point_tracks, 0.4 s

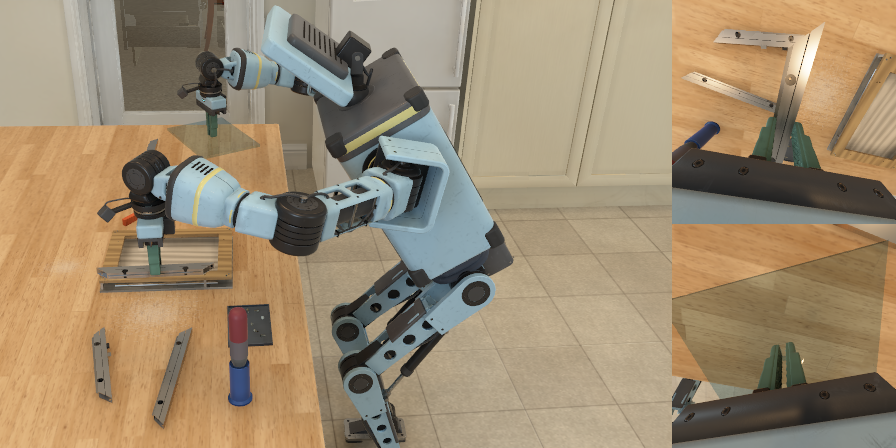R -377 -281 2381, -4 87 49, -56 -42 71, 8. L -367 83 1589, -3 87 48, -14 -48 86, 23. Base. Camera 1043, 4 -88 -48
0: (209.7, 93.4, 2.323)
1: (213.3, 132.5, 2.371)
2: (209.3, 129.4, 2.391)
10: (149.5, 211.8, 1.531)
11: (155.1, 258.4, 1.607)
12: (153.9, 269.4, 1.570)
base: (0.000, 0.000, 0.000)

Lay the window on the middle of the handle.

0: (203.0, 103.4, 2.233)
1: (206.8, 143.2, 2.285)
2: (202.7, 141.2, 2.297)
10: (149.9, 212.0, 1.530)
11: (155.0, 261.5, 1.597)
12: (154.5, 266.7, 1.580)
